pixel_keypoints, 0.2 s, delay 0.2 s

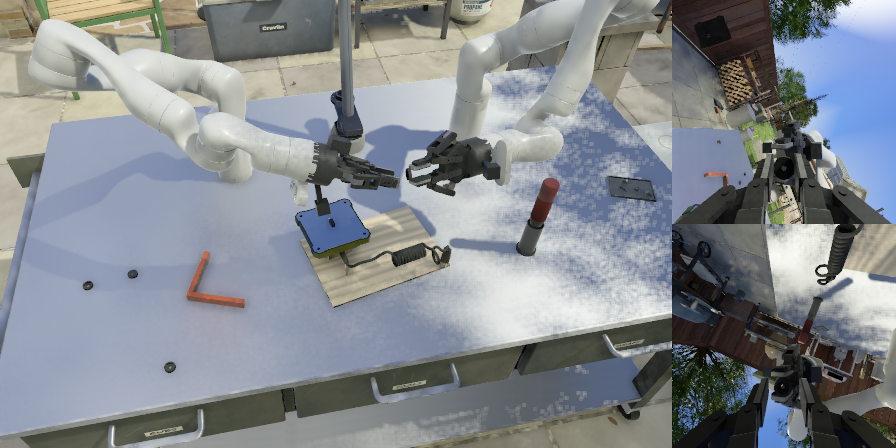R 89 -87 1053, 95 17 27, -18 -41 89, 33. L 162 -98 1063, -86 27 -43, -7 -90 -43, 22. Camera 1064, 0 -67 -74

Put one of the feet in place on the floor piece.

R496408502 L632400500584409502584434498
